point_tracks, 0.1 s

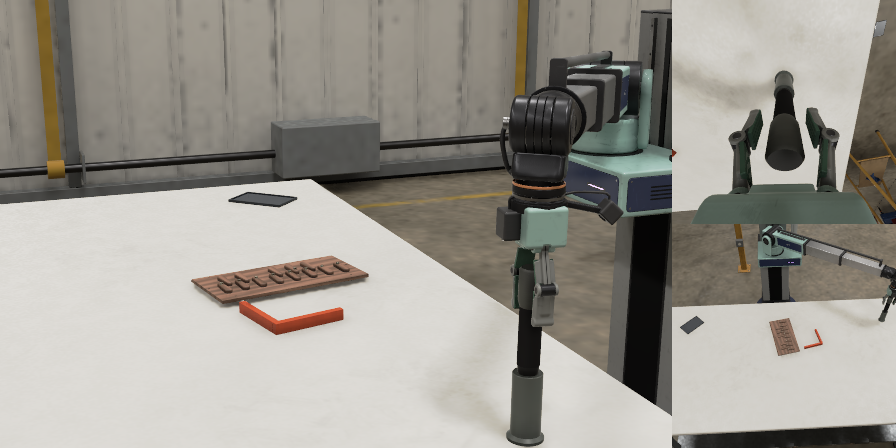R 243 103 1258, 0 97 25, 19 25 -95, 56. Base. Camera 601, -1 -97 -26
0: (536.3, 212.2, 1.228)
1: (520.1, 296.3, 1.295)
2: (542.9, 316.4, 1.222)
base: (0.000, 0.000, 0.000)

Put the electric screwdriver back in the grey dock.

0: (538.5, 173.6, 1.215)
1: (521.9, 260.5, 1.281)
2: (545.1, 278.7, 1.209)
